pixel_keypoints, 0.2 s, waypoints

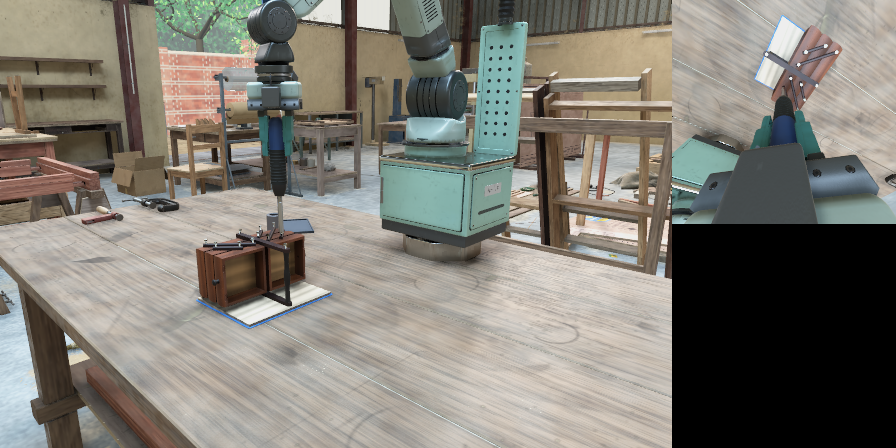R -111 -142 935, 2 97 25, -100 0 7, 31. Camera 389, -1 -97 -26

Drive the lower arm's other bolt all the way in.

R438290500446388501436387499
